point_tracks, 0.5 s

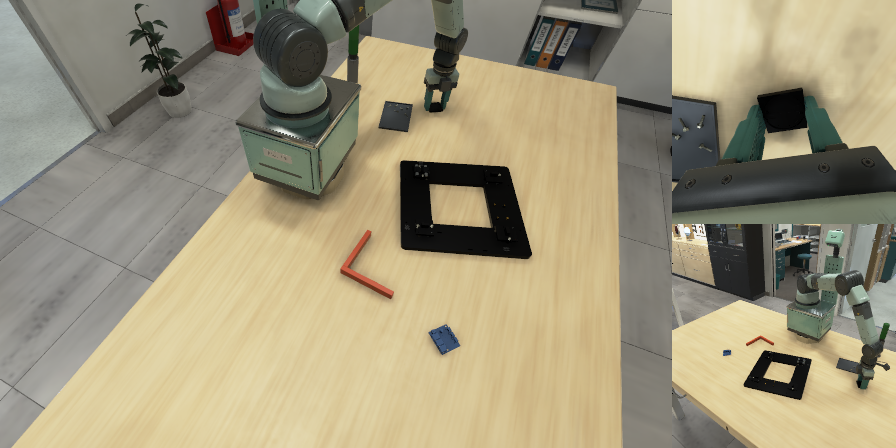R 337 -405 1232, 1 61 79, 99 -11 7, 46. Camera 743, -1 -61 -79
0: (442.0, 70.6, 1.137)
1: (424.6, 104.8, 1.229)
2: (443.5, 103.1, 1.234)

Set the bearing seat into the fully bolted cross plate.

0: (448.0, 54.7, 1.071)
1: (430.7, 91.8, 1.165)
2: (447.8, 90.5, 1.168)
